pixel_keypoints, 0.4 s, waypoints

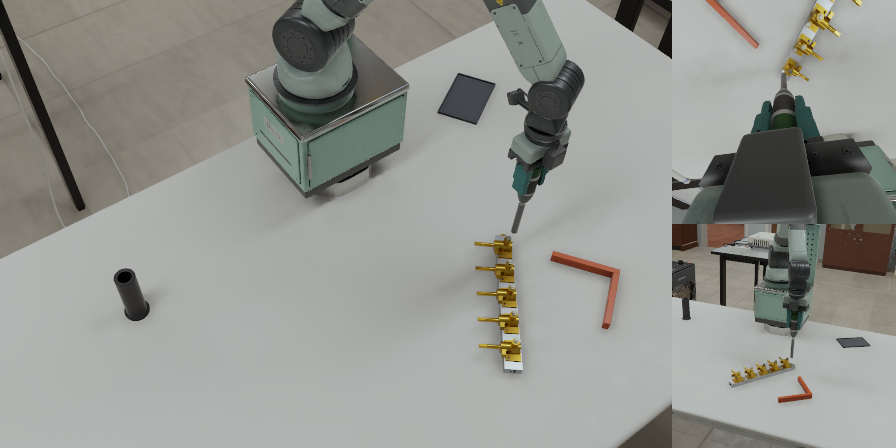R 349 -77 1408, 0 61 79, -82 45 -35, 32. Camera 1276, 0 -61 -79

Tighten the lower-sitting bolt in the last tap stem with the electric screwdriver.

R701379515696439512679453515
